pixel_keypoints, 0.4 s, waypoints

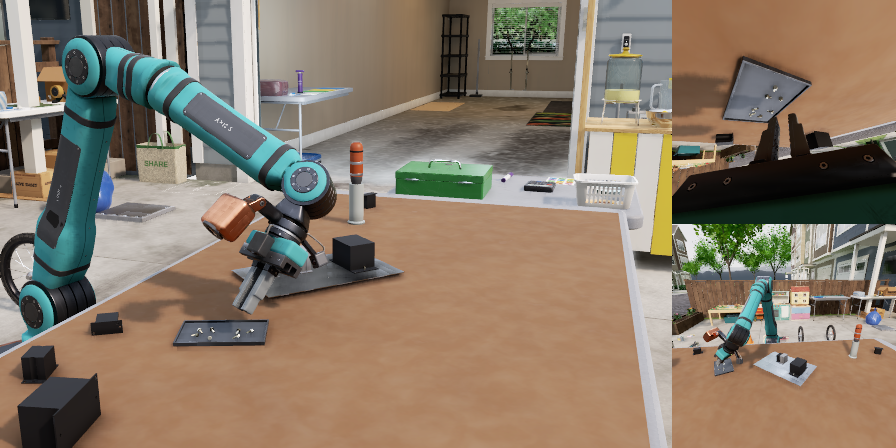R -149 131 1175, -47 85 -24, 69 18 -70, 14. Camera 475, 0 -97 -25

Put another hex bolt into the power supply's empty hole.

R449575515398649501409658500
